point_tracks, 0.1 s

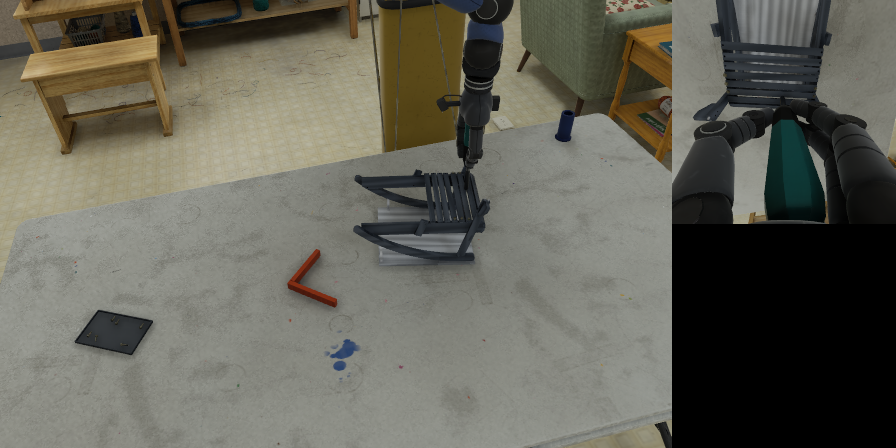R 313 -163 1363, 5 72 69, 4 -69 72, 17, tips 0 -23 176, 15 16 177, -15 18 177. Base. Camera 1038, -7 -75 -66
0: (474.1, 109.5, 1.280)
1: (469.5, 158.3, 1.349)
2: (467.4, 148.7, 1.376)
3: (0.000, -0.023, 0.176)
4: (0.015, 0.016, 0.177)
5: (-0.015, 0.018, 0.177)
base: (0.000, 0.000, 0.000)

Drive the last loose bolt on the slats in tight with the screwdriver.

0: (474.5, 105.0, 1.273)
1: (469.4, 152.3, 1.347)
2: (468.1, 146.5, 1.364)
3: (0.000, -0.002, 0.167)
4: (0.015, 0.001, 0.171)
5: (-0.015, 0.001, 0.171)
